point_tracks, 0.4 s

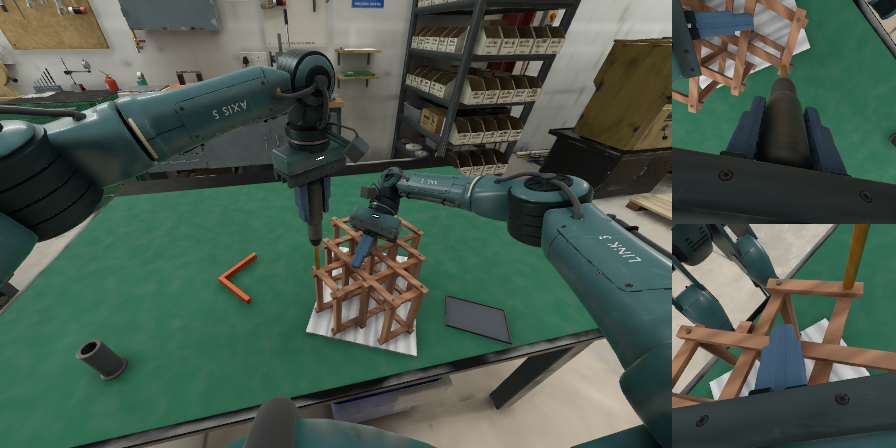R 48 84 549, -45 87 -20, -84 -33 42, 0. L -40 -27 452, 0 79 62, -75 41 -52, 34. Base. Head -12 38. Camera 590, 0 -79 -61
0: (378.7, 214.1, 0.573)
1: (360.5, 262.6, 0.545)
2: (352.5, 259.0, 0.553)
10: (308.9, 143.8, 0.378)
11: (301.0, 214.1, 0.438)
12: (324.6, 202.9, 0.466)
base: (0.000, 0.000, 0.000)
head: (-0.201, 0.662)

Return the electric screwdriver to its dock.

0: (378.3, 216.8, 0.577)
1: (360.4, 265.3, 0.549)
2: (352.6, 261.7, 0.558)
10: (308.5, 140.3, 0.376)
11: (308.5, 208.0, 0.445)
12: (317.3, 203.9, 0.455)
head: (-0.200, 0.662)
